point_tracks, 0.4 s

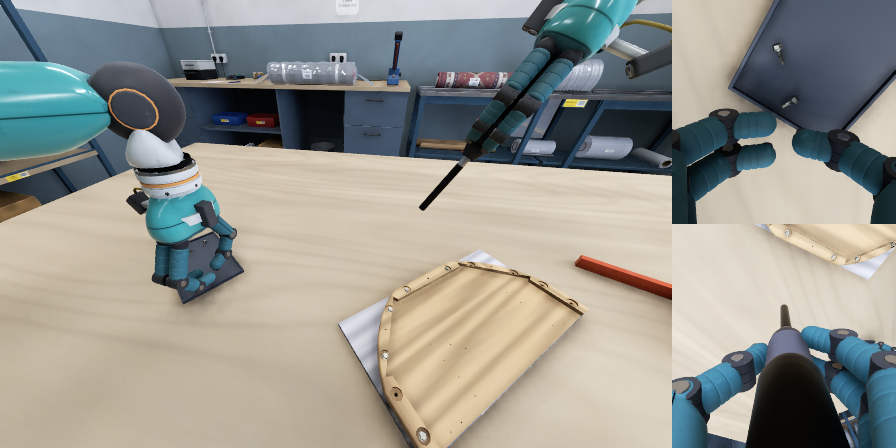R 196 -117 295, -43 70 57, -51 33 -79, 18, tips 0 -17 144, 12 20 146, -12 17 146. L -195 79 351, -2 83 55, 30 -53 80, 10, tips 0 14 130, 12 -13 130, -12 -13 130. Base. Head 12 36. Camera 298, 0 -81 -59
0: (579.9, 24.3, 0.226)
1: (484.0, 134.2, 0.310)
2: (484.5, 134.7, 0.279)
3: (0.000, -0.017, 0.144)
4: (0.012, 0.020, 0.146)
5: (-0.012, 0.017, 0.146)
10: (182.6, 206.5, 0.284)
11: (217.1, 266.9, 0.362)
12: (203.1, 280.3, 0.339)
13: (0.000, 0.014, 0.130)
14: (0.012, -0.013, 0.130)
15: (-0.012, -0.013, 0.130)
base: (0.000, 0.000, 0.000)
head: (0.205, 0.629)

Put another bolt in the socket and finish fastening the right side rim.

0: (580.6, 23.0, 0.226)
1: (484.5, 133.6, 0.303)
2: (484.8, 133.9, 0.285)
3: (0.000, 0.011, 0.129)
4: (0.012, -0.008, 0.133)
5: (-0.012, -0.004, 0.137)
10: (178.3, 202.9, 0.293)
11: (218.6, 267.0, 0.363)
12: (203.2, 279.4, 0.339)
13: (0.000, 0.014, 0.129)
head: (0.204, 0.629)
